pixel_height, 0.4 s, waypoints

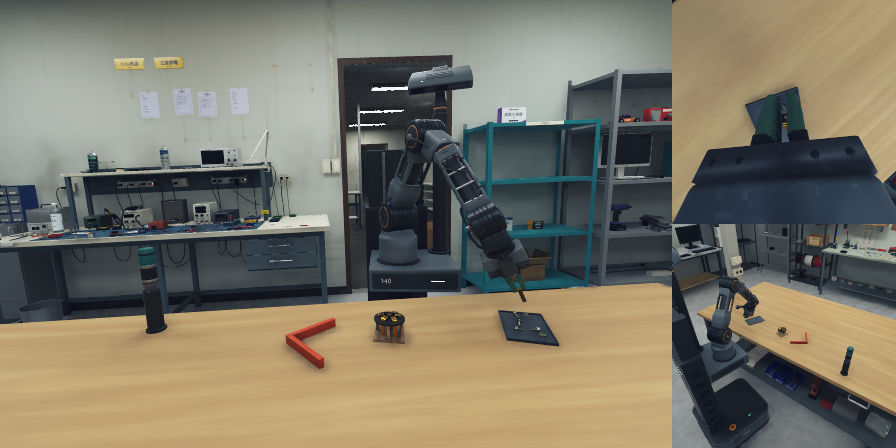R 439 289 782, 48 87 12, 84 -42 -34, 11. Base. Camera 369, -1 15 99, 100 4 0

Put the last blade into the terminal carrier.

R503283087515544480497
